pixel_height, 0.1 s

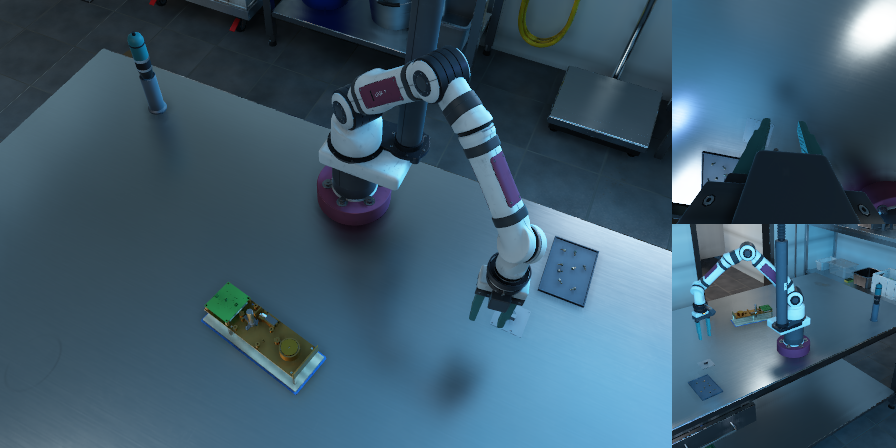R 278 1022 511, -1 100 -1, -96 -1 29, 40. Camera 1128, 0 82 58, 100 0 0

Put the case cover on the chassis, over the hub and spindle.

R507306098501513499500
